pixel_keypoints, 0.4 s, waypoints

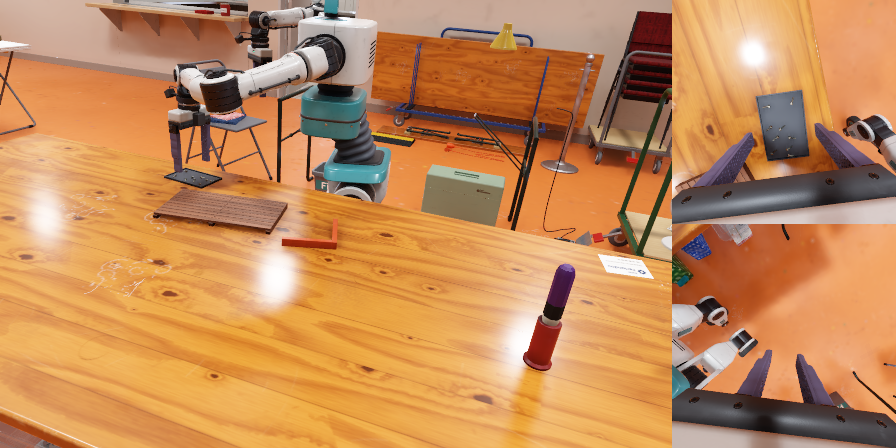R -293 -506 1872, -7 90 44, -50 -41 76, 44. L -438 -188 1486, -7 89 44, 44 -37 82, 112. Base. Camera 570, 7 -89 -44

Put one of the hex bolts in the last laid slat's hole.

R423255500 L369286459391345453351353470 B500500500
